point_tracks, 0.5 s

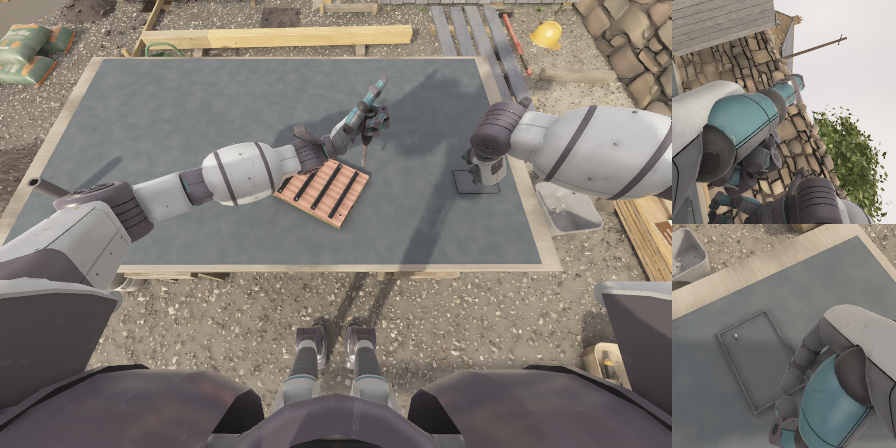R 413 -179 743, -6 -26 96, 61 75 24, 0, tips 24 44 133, 27 73 135, 8 54 92. L 145 -238 568, 84 25 -48, -42 86 -28, 0, tips 84 -118 98, 31 -44 81, 7 -42 72. Base. Head 0 68. Camera 725, 0 -38 -93
0: (495.9, 166.1, 0.627)
1: (466.9, 162.3, 0.740)
2: (470.0, 167.6, 0.745)
3: (0.024, 0.044, 0.133)
4: (0.027, 0.073, 0.135)
5: (0.008, 0.054, 0.092)
10: (352.0, 120.1, 0.625)
11: (394.9, 125.5, 0.565)
12: (397.9, 119.2, 0.570)
13: (0.084, -0.118, 0.098)
14: (0.031, -0.044, 0.081)
15: (0.007, -0.042, 0.072)
base: (0.000, 0.000, 0.000)
head: (0.002, 1.185)

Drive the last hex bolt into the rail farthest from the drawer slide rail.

0: (500.5, 155.9, 0.643)
1: (476.9, 161.9, 0.762)
2: (479.3, 167.8, 0.762)
5: (0.008, 0.054, 0.093)
10: (347.4, 124.5, 0.639)
11: (389.7, 130.7, 0.583)
12: (392.3, 124.3, 0.589)
13: (0.083, -0.118, 0.098)
14: (0.032, -0.046, 0.076)
15: (0.007, -0.046, 0.070)
